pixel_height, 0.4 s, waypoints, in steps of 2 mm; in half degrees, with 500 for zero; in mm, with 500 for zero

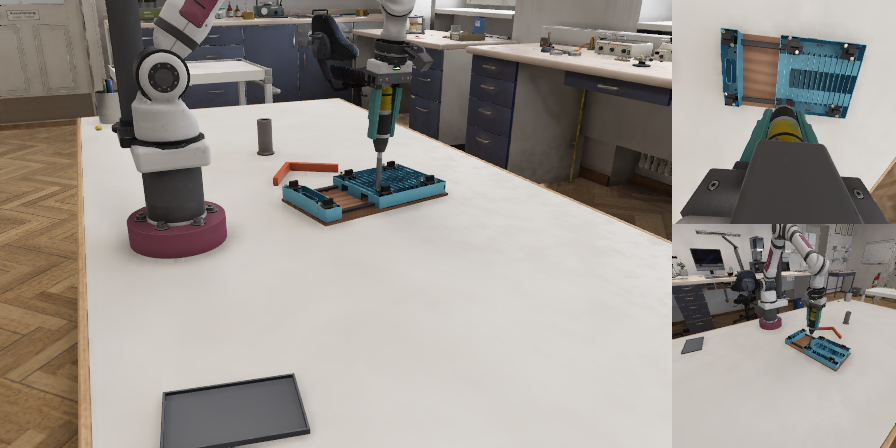R 88 269 1142, -9 99 7, 82 4 57, 33. Camera 1186, 0 38 93, 100 0 0

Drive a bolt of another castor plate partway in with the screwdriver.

R388132455490500514467
